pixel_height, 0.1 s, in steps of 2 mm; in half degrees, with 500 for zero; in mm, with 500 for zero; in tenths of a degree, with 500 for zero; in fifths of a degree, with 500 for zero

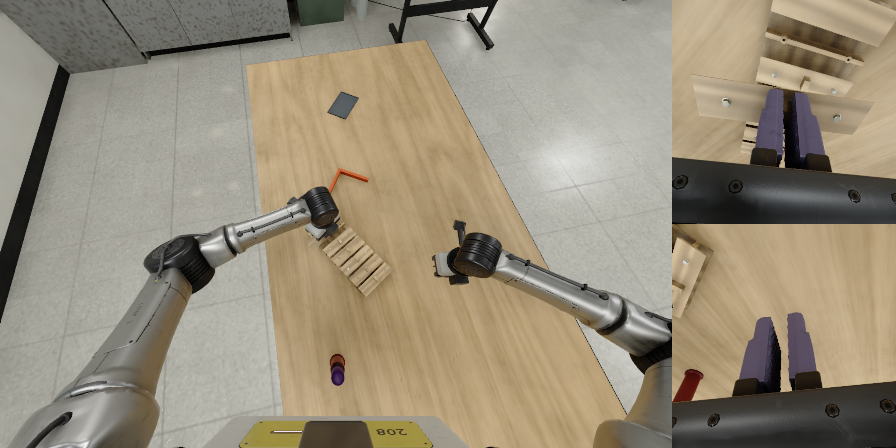R 297 664 124, 0 100 0, 100 0 0, 10. L -38 705 255, 0 100 -1, 66 1 75, 7. Base. Head 0 69. Camera 1612, 0 93 37, 100 0 0

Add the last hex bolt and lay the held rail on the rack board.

R442269474 L328227434501509500493
